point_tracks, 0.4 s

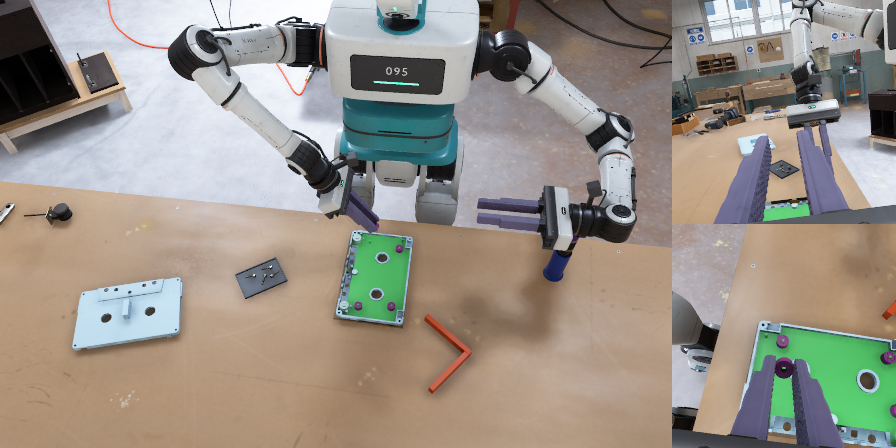R 87 -2 1360, 61 54 58, -16 80 -58, 18. L 302 -27 1154, -99 -10 14, 16 -79 59, 28. Base. Camera 1210, -5 -60 -80
0: (341.0, 193.4, 1.291)
1: (371.9, 215.8, 1.371)
2: (369.9, 228.3, 1.349)
10: (543.2, 215.7, 1.137)
11: (482.6, 201.1, 1.168)
12: (482.4, 219.1, 1.140)
base: (0.000, 0.000, 0.000)

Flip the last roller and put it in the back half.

0: (354.0, 192.8, 1.303)
1: (370.9, 220.8, 1.394)
2: (369.8, 227.2, 1.383)
10: (542.9, 215.8, 1.137)
11: (482.4, 201.0, 1.168)
12: (482.1, 219.1, 1.140)
